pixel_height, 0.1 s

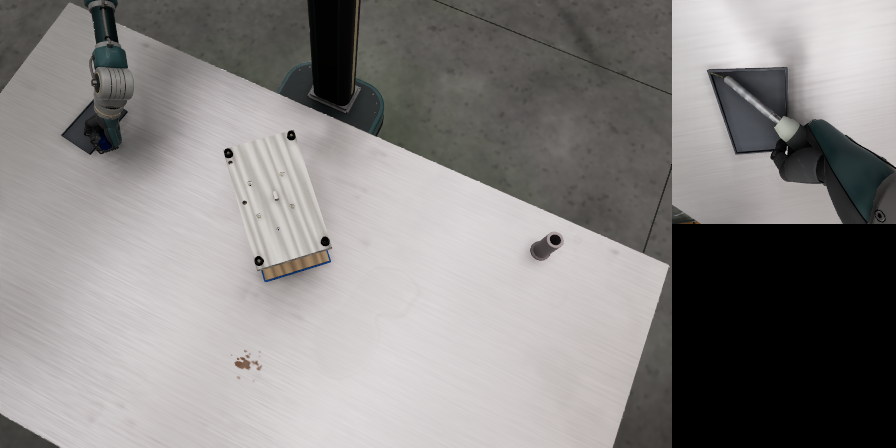R -619 1268 619, -87 36 -34, 41 91 -8, 0, tips 35 65 102, 20 39 66, 6 37 66, -9 33 62, -22 33 58. Base. Camera 1310, 1 95 31, 100 -1 0

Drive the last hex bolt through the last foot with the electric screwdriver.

R085143034505489486500t500501499i501506492m500508495r499509494l501506491 B500500500
